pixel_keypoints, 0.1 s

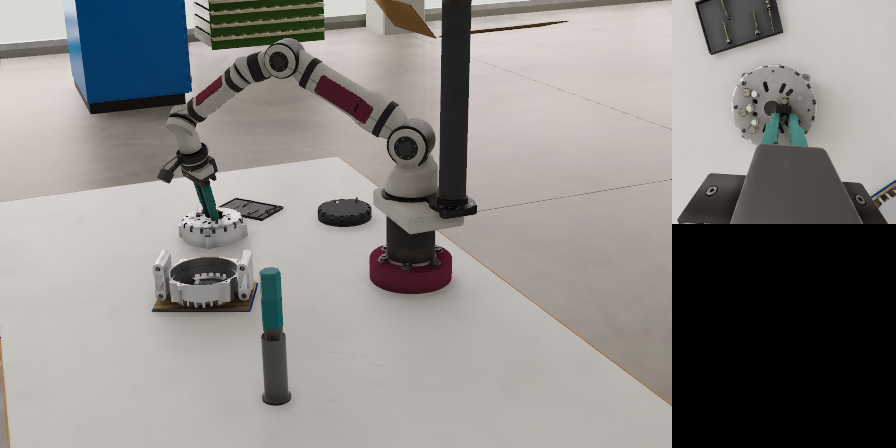R -285 -24 2104, 17 79 58, 65 36 -67, 13. Camera 1561, -2 -93 -36

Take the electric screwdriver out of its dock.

R362415499369475500380485497
